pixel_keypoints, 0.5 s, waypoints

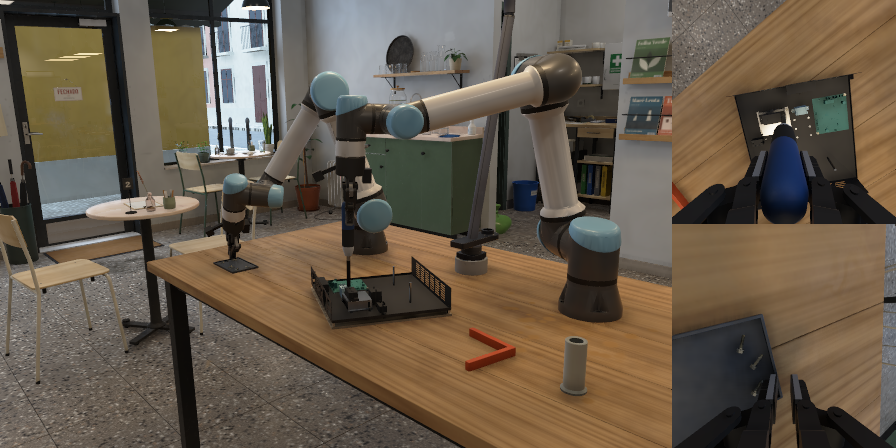R -362 93 2031, -14 80 58, -38 -58 72, 13. L 34 -25 1497, -1 97 22, -3 -22 97, 32. Camera 567, -3 -97 -22

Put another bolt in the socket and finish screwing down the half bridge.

R398499497398545497396536497 L512397529505461519505464541
